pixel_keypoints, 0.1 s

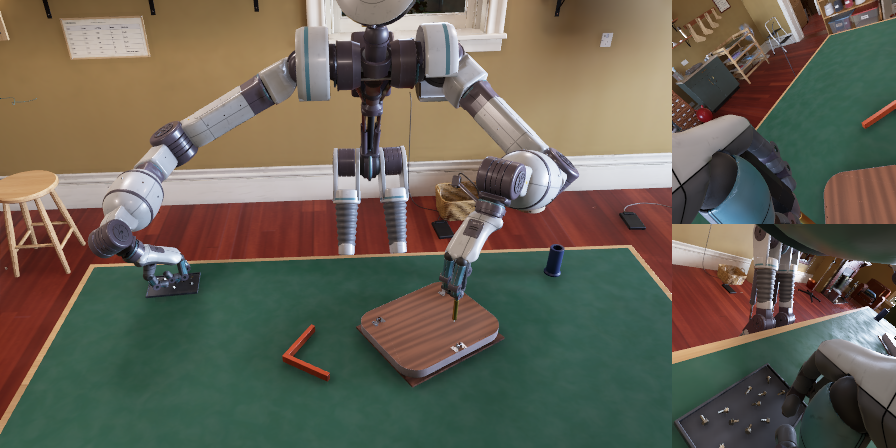R -475 178 1628, 5 83 56, 89 -30 36, 2, tips 24 42 134, 27 75 136, 9 54 92. L 274 133 1258, 1 84 55, 56 -46 69, 23, tips 21 -36 153, 33 -79 154, 9 -80 154. Base. Camera 1795, -3 -85 -53

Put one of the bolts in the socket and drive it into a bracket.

R327540500330593499341587501t500500500m500500499 L629546518624605512621615519t502473491i499513495m499514494 B500500500
